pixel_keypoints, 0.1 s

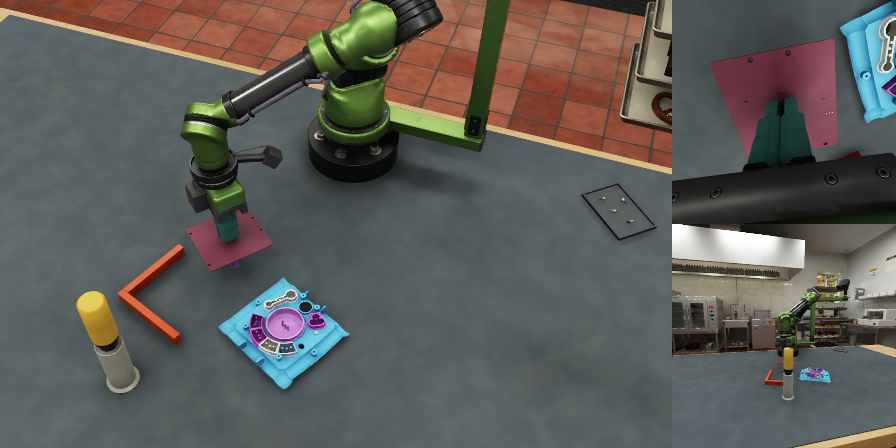R -172 11 1199, 3 67 74, 50 63 -59, 5. Camera 993, 0 -65 -76

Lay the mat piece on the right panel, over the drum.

R400459474406533475413545478
